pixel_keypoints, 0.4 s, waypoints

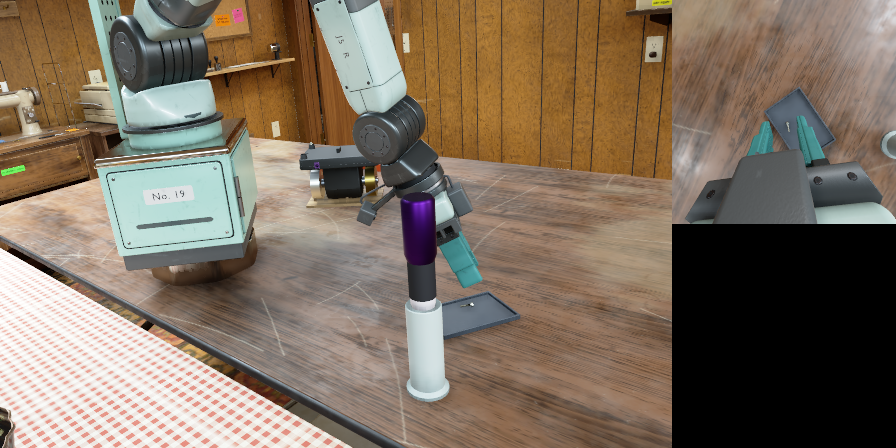R 181 62 780, 51 82 26, -12 36 -92, 36. Camera 408, -10 -93 -35

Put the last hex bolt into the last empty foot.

R591473506629567504633595504
